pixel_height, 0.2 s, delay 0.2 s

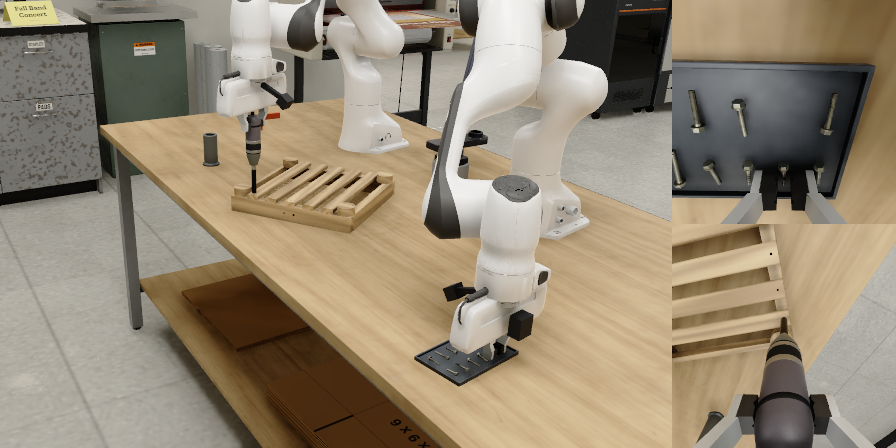R -178 438 1634, 0 100 1, -57 1 -82, 35. L 274 642 1031, 0 100 0, 75 0 66, 9. Camera 658, 1 38 92, 100 -3 0

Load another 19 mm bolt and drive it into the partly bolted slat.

R252124217499500500465
